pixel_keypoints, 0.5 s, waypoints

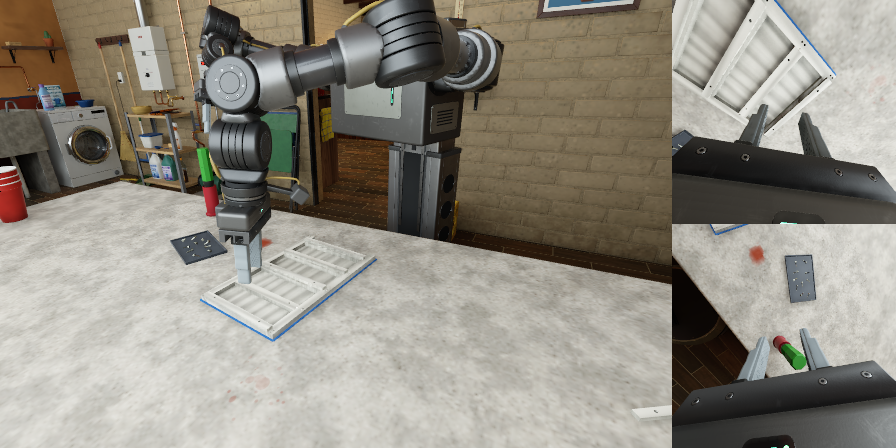R -319 -252 959, 0 100 0, -74 0 -67, 44. L -145 75 605, -4 92 40, -12 39 -91, 44. Base. Camera 388, -3 -92 -40

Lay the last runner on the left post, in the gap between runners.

R381293501 L449403513452516527432493499 B500500500
